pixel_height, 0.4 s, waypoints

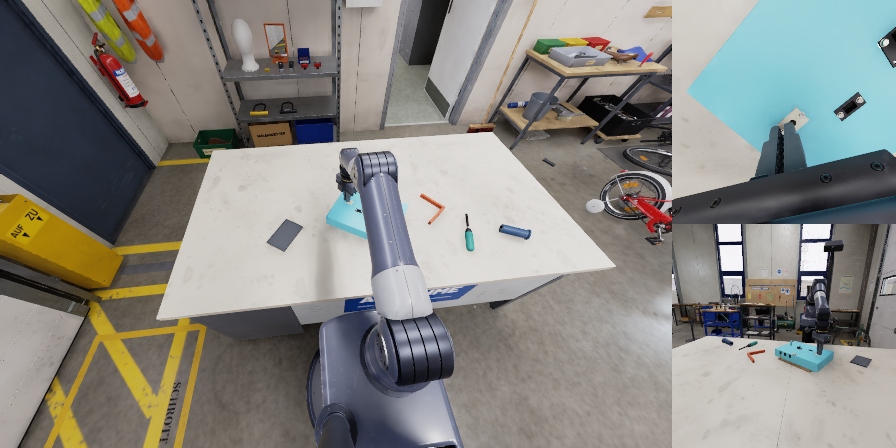R 51 758 695, -1 100 -1, 61 0 -79, 5. Base. Head -6 54. Camera 842, 0 81 59, 100 0 0

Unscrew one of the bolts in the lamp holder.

R346197084500500500495
